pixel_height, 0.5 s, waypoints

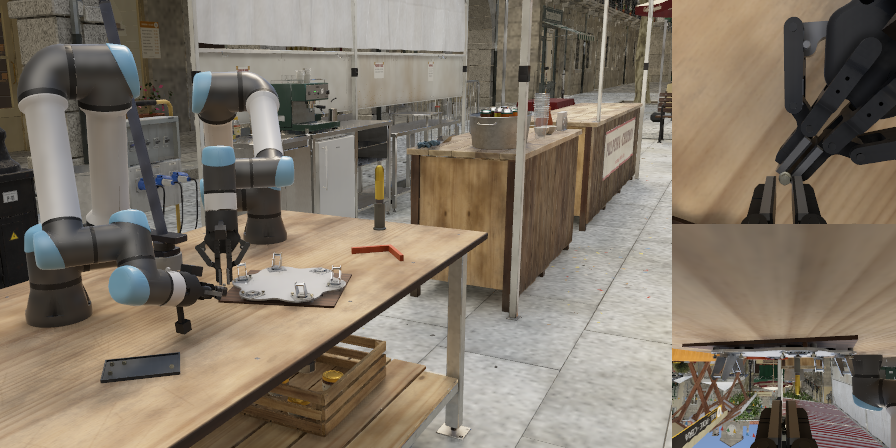R -281 498 1485, 48 32 82, -86 0 50, 3. L -270 467 1519, 3 97 -22, -99 0 -13, 11. Camera 576, 0 23 97, 100 2 0

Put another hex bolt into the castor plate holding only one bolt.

R216290078500500500497 L223273108500499501489
